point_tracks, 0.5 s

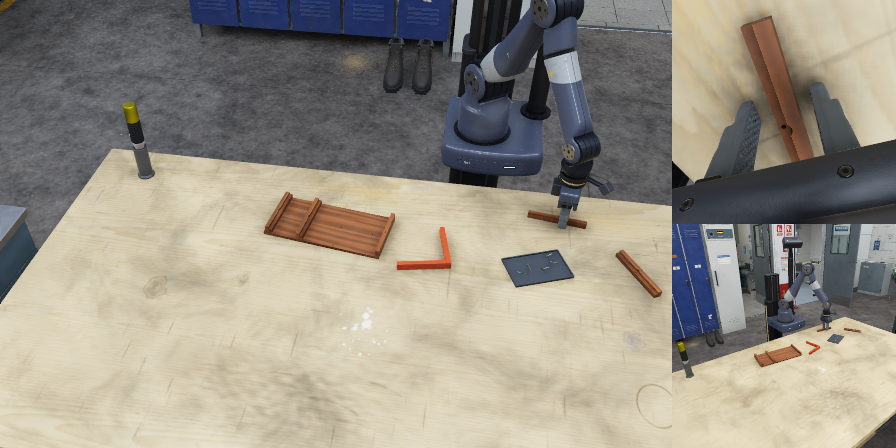R 590 -16 1856, 2 75 66, -34 63 -70, 40. Base. Camera 1256, -2 -74 -67
0: (571.7, 180.6, 1.777)
1: (563.8, 209.8, 1.877)
2: (561.2, 224.4, 1.835)
base: (0.000, 0.000, 0.000)

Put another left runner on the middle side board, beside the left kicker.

0: (571.6, 180.8, 1.777)
1: (562.9, 214.7, 1.864)
2: (561.9, 219.7, 1.849)
